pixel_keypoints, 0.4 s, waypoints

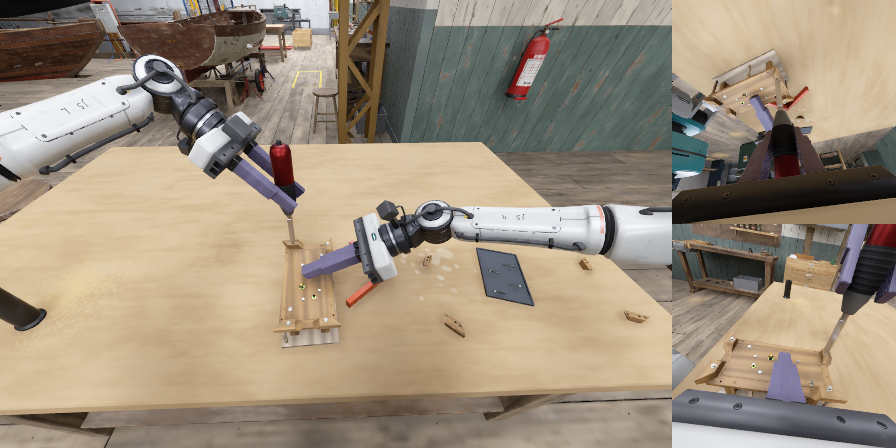R -54 96 490, -89 38 26, -9 -69 72, 0. L -82 -51 456, 70 61 37, 20 -67 72, 36. Base. Camera 1251, 0 -73 -68

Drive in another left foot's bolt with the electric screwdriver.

R526539507474578507474566507 L397398460456450477455460531 B500500500
